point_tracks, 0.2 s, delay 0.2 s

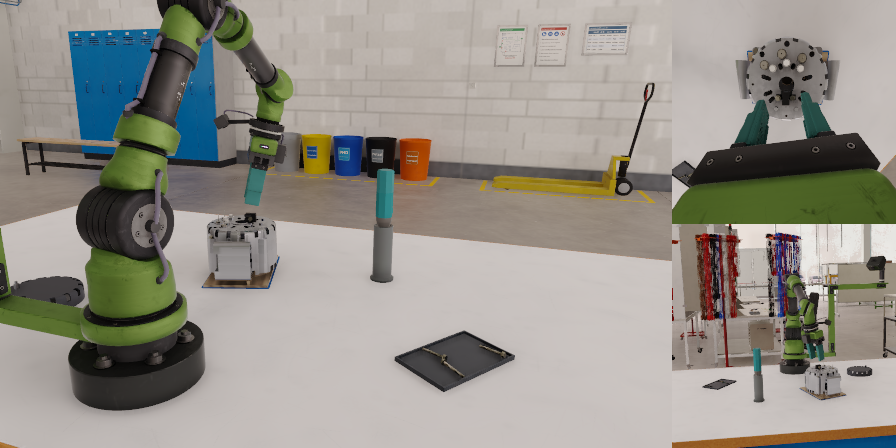R -170 -57 1044, -23 95 22, -18 -26 95, 47. Camera 383, 1 -97 -26
0: (263.4, 136.6, 1.018)
1: (251.8, 198.4, 1.012)
2: (250.9, 191.5, 1.076)

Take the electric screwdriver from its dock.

0: (287.9, 122.5, 0.993)
1: (285.2, 187.2, 0.987)
2: (281.0, 180.2, 1.057)
